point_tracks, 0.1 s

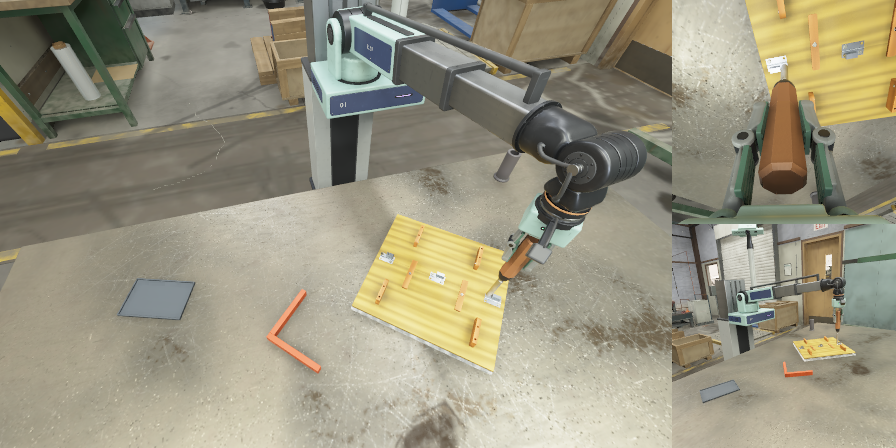R 349 64 576, 1 64 77, -82 -44 38, 27. Base. Camera 670, -1 -64 -77
0: (553.2, 214.6, 0.484)
1: (532.0, 262.6, 0.567)
2: (506.1, 250.7, 0.585)
base: (0.000, 0.000, 0.000)

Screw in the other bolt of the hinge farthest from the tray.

0: (551.2, 216.0, 0.488)
1: (525.7, 261.3, 0.574)
2: (509.6, 253.8, 0.586)
